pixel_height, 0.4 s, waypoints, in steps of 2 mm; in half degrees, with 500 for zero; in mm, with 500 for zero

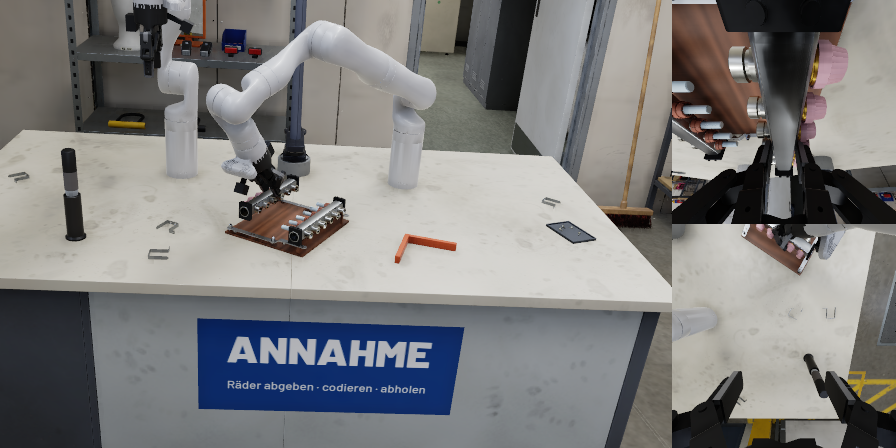R -399 414 1687, 0 100 0, 5 0 -100, 85. L -122 704 1709, 27 82 51, -88 0 47, 26. Camera 1566, 3 42 91, 100 -7 0

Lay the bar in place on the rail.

L267193421500500500474
